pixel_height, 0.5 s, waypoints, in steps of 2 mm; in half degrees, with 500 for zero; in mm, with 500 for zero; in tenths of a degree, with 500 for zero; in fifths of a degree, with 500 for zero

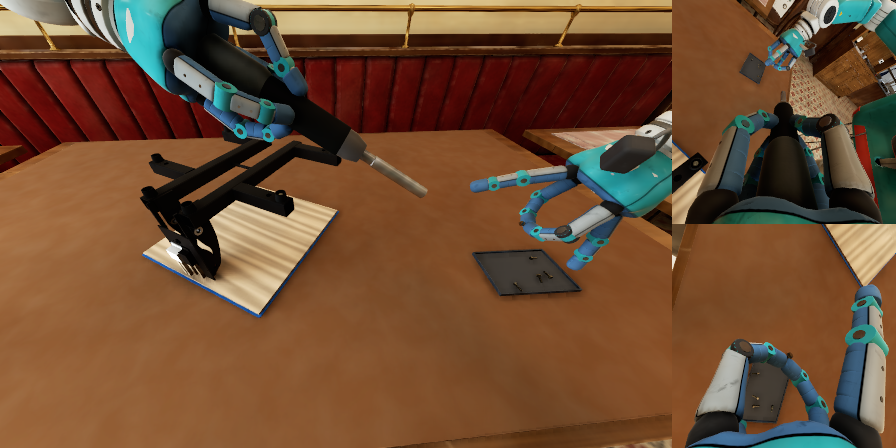R 252 206 219, -48 87 10, 34 8 94, 0, tips 0 -5 110, 89 0 115, 0 5 110, -87 0 116. L -44 56 221, 87 46 -17, 45 -89 -10, 22, tips 0 17 123, 17 0 123, 0 -18 122, -18 0 123. Base. Head 12 42. Camera 1115, 0 67 74, 100 0 0

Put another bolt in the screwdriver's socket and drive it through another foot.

R499214478516486527500t500503498i498500500m500496497r501500500 L286103530500500500486t500469477i459502463m500539468r542503463 B500500500 E501500
